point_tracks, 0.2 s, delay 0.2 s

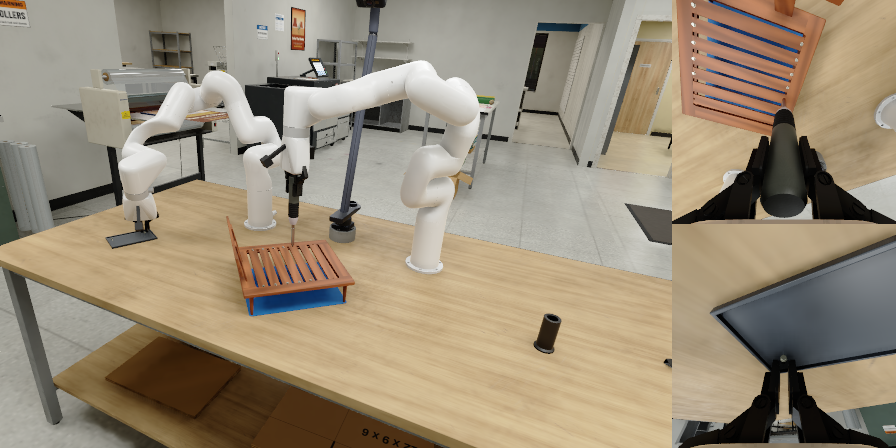R -699 4 1491, -17 71 68, -95 8 -31, 8. L -125 -112 1220, -8 93 37, -58 -34 74, 32. Camera 646, 5 -92 -38
0: (137.6, 199.4, 1.409)
1: (147.1, 223.9, 1.495)
2: (138.6, 224.5, 1.486)
10: (294.8, 145.2, 1.176)
11: (288.9, 183.0, 1.239)
12: (297.6, 187.7, 1.201)

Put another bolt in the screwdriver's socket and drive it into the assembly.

0: (137.6, 199.6, 1.409)
1: (147.3, 224.1, 1.495)
2: (138.5, 224.8, 1.486)
10: (293.7, 145.5, 1.178)
11: (290.8, 184.6, 1.230)
12: (294.2, 186.5, 1.215)
